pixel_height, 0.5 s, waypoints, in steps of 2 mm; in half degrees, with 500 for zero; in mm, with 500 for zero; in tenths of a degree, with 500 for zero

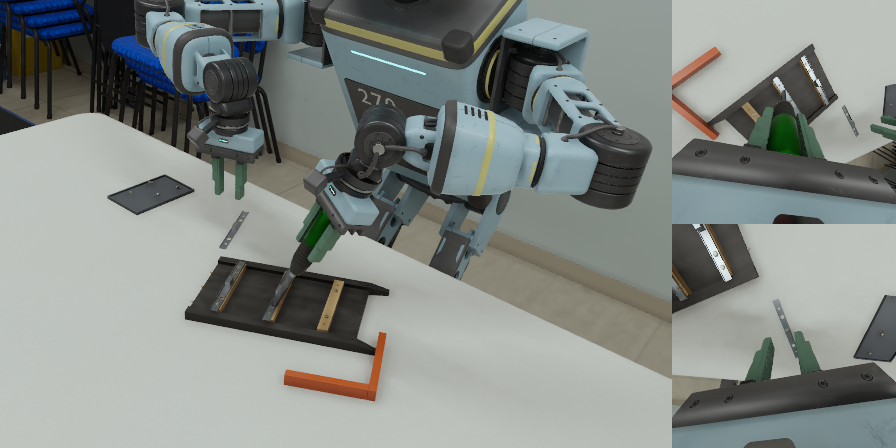R -148 599 1136, 0 100 1, -95 0 31, 30. L 7 553 890, -40 91 7, -47 -28 84, 31. Base. Camera 1461, 4 50 87, 100 -8 0

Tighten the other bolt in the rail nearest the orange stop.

R228189431500500500500 L310248450501500500469 B500500500
